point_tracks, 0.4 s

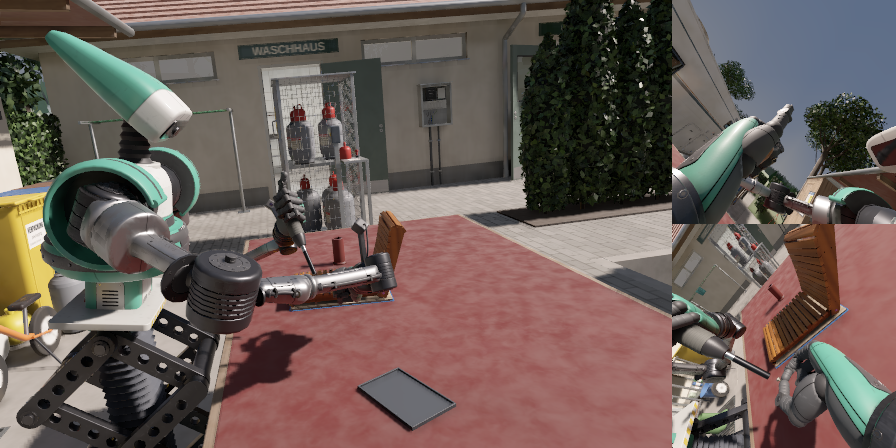R -43 139 1047, -87 28 40, 44 7 90, 0, tips 18 41 106, 19 53 107, 7 45 63, -10 43 56, -22 42 51. L -153 -52 1048, -47 -13 -87, -76 56 32, 0, tips 66 -95 79, 22 -44 77, 5 -39 75, -11 -36 73, -28 -42 75. Base. Camera 481, -9 -97 -22
0: (363.5, 271.7, 0.999)
1: (314.2, 284.4, 1.038)
2: (318.4, 284.0, 1.056)
3: (0.018, 0.041, 0.106)
4: (0.019, 0.053, 0.107)
5: (0.007, 0.045, 0.063)
6: (-0.010, 0.043, 0.056)
7: (-0.022, 0.042, 0.051)
10: (296.4, 208.4, 1.153)
11: (264.8, 202.6, 1.051)
12: (271.0, 197.5, 1.045)
13: (0.066, -0.095, 0.079)
14: (0.022, -0.044, 0.077)
15: (0.005, -0.039, 0.075)
16: (-0.011, -0.036, 0.073)
17: (-0.028, -0.042, 0.075)
base: (0.000, 0.000, 0.000)

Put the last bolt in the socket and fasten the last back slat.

0: (363.5, 271.7, 0.999)
1: (314.2, 284.3, 1.038)
2: (318.3, 283.9, 1.056)
3: (0.020, 0.058, 0.096)
4: (0.023, 0.036, 0.094)
7: (-0.021, 0.042, 0.051)
10: (296.3, 208.0, 1.152)
11: (264.6, 202.4, 1.051)
12: (270.8, 197.2, 1.044)
13: (0.065, -0.095, 0.079)
14: (0.022, -0.044, 0.074)
15: (0.005, -0.040, 0.070)
16: (-0.011, -0.037, 0.068)
17: (-0.029, -0.042, 0.074)
